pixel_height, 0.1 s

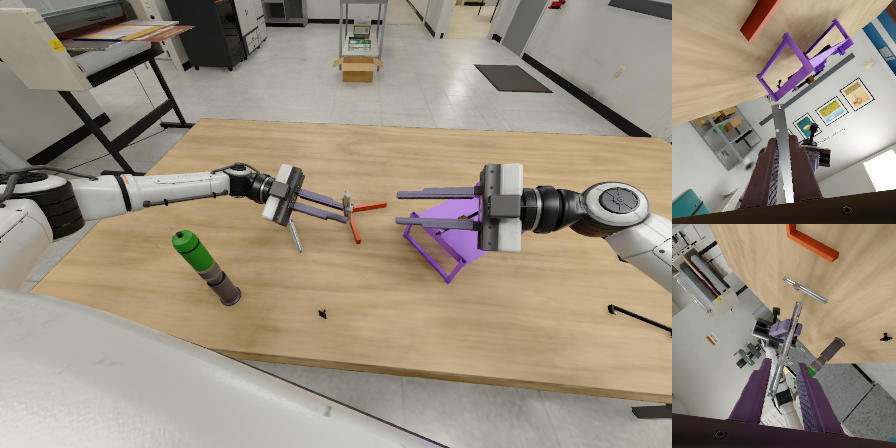R 121 298 290, -92 28 29, -6 62 -78, 34. L 17 372 345, 95 10 -31, 31 -48 82, 14. Base. Head 18 50. Camera 535, 0 76 65, 100 0 0

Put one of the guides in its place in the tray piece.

R399214215494504523500 L355213169499500491486 B500500500
